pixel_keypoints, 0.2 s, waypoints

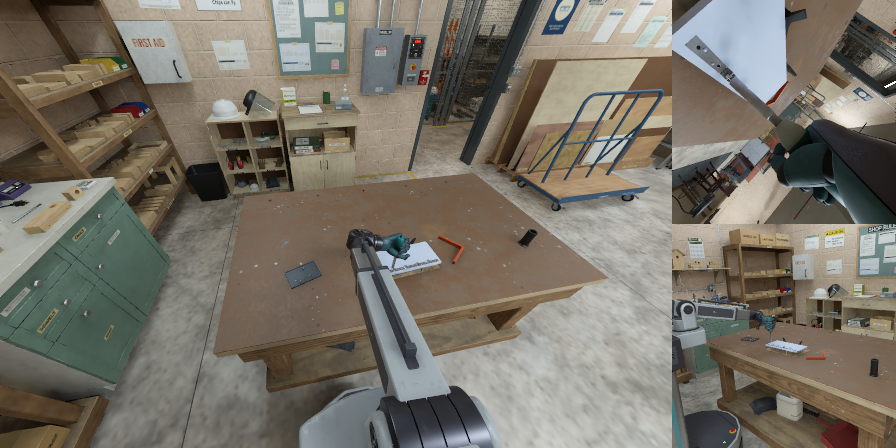R 298 124 877, 81 47 -36, 55 -39 73, 0, tips 36 65 102, 19 31 73, 5 28 74, -9 26 68, -20 27 69. Base. Camera 872, 0 -74 -67

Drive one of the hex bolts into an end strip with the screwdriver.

R547524503574549504575545504t498504498i501498493m500500500r500500492l502500483 B500500500
